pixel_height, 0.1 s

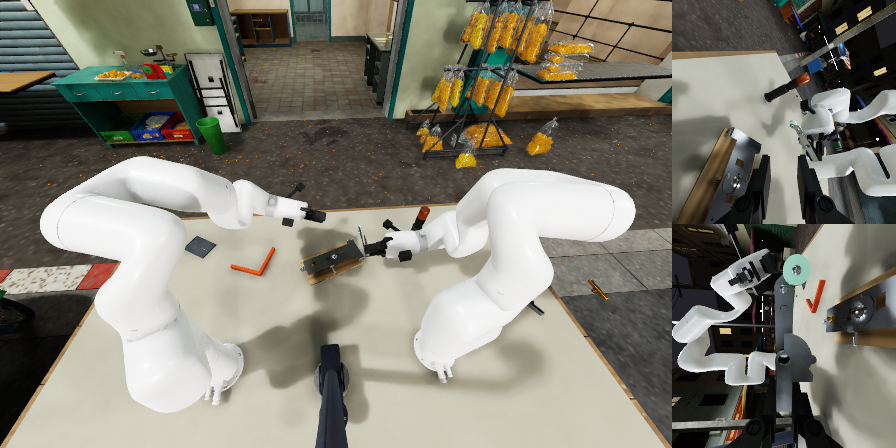R 122 631 429, -98 9 -15, 8 99 7, 14. L -66 594 547, 94 34 1, 30 -82 -48, 27. Camera 805, 0 76 65, 100 0 0

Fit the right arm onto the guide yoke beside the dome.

R355245168518504521494 L317216211
